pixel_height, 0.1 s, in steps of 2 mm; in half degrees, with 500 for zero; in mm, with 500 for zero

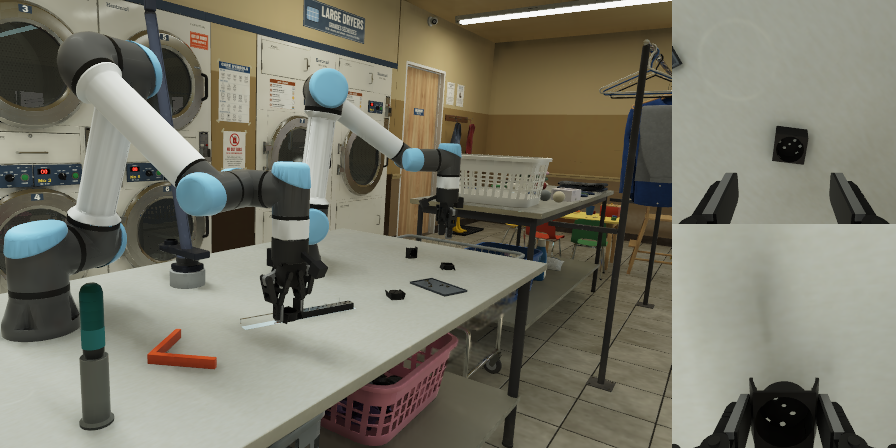R -85 347 984, 0 100 0, -67 0 -74, 45. L 386 300 1688, 1 100 0, -16 0 99, 62. Camera 1196, 1 17 99, 100 -4 0

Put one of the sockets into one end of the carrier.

R288302424500543500492 L444230448
